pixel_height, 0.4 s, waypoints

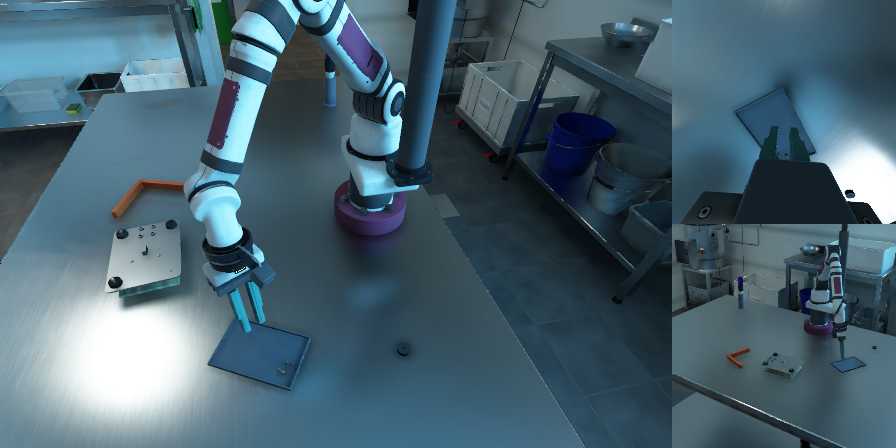R -139 537 340, 8 99 -13, 76 2 65, 16. Camera 588, 0 68 73, 100 0 0

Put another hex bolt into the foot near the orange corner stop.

R281364032519468517500
